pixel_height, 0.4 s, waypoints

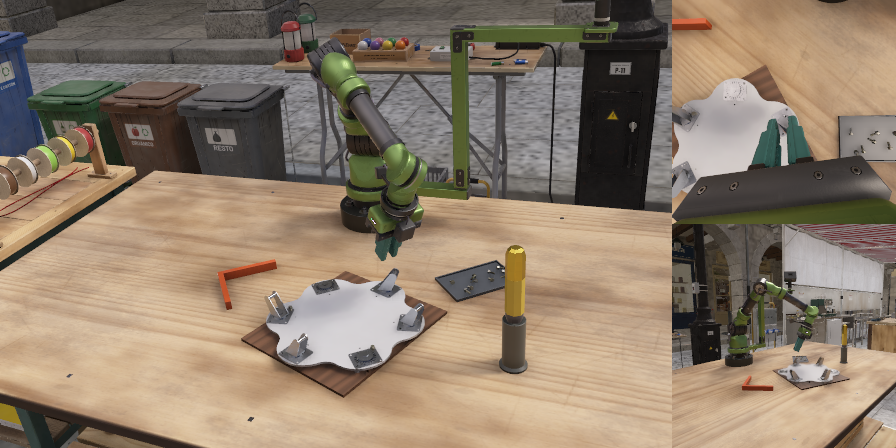R 33 673 1187, -20 91 36, 88 0 47, 14. Camera 783, -5 45 89, 100 10 0

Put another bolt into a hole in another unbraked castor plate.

R430254086524455520500
